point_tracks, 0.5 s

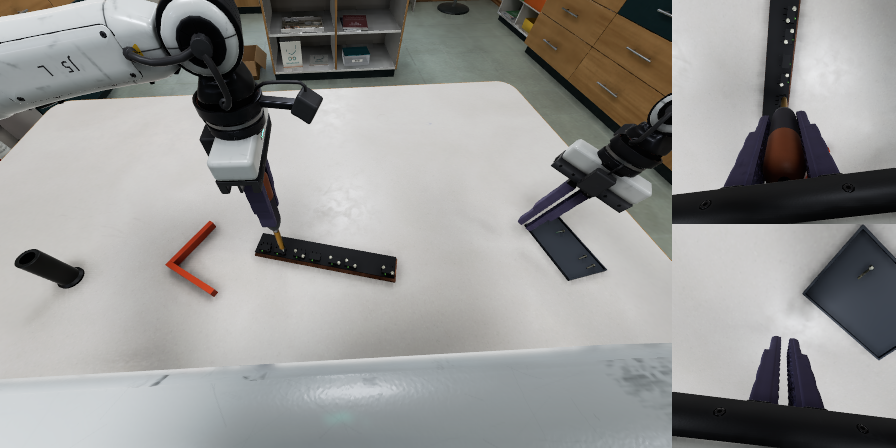R 420 -6 552, -26 56 78, 68 68 -26, 9. L -113 -23 430, 0 55 83, 5 83 -55, 32. Base. Camera 520, 0 -56 -83
0: (585.3, 182.2, 0.458)
1: (522.4, 215.8, 0.556)
2: (534.2, 224.8, 0.548)
10: (248.3, 153.8, 0.330)
11: (266.7, 221.9, 0.416)
12: (269.7, 197.4, 0.444)
base: (0.000, 0.000, 0.000)

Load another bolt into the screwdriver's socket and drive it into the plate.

0: (622.1, 181.6, 0.463)
1: (565.3, 213.9, 0.571)
2: (575.5, 224.4, 0.555)
10: (248.1, 153.3, 0.329)
11: (266.9, 219.2, 0.417)
12: (269.4, 199.2, 0.441)
